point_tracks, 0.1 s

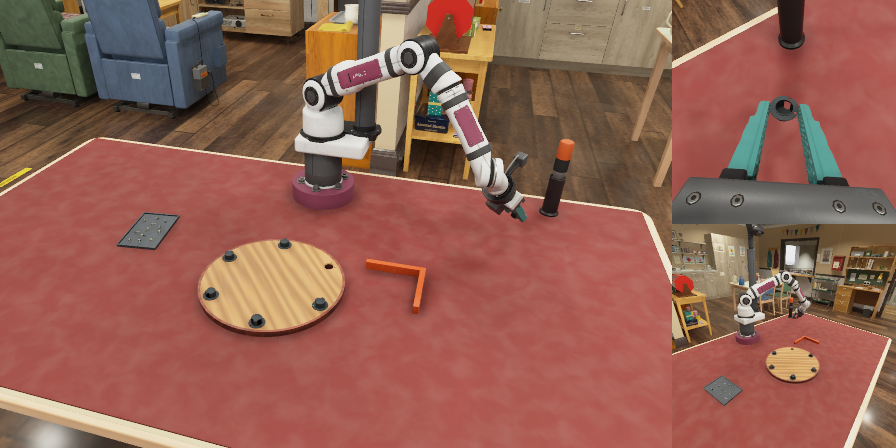R 435 -28 1281, 50 32 81, 61 54 -59, 32. Camera 724, 1 -84 -54
0: (502.3, 193.6, 1.185)
1: (505.8, 206.1, 1.297)
2: (523.1, 217.3, 1.266)

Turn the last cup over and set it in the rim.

0: (498.4, 188.5, 1.178)
1: (498.4, 206.4, 1.290)
2: (513.3, 218.7, 1.261)
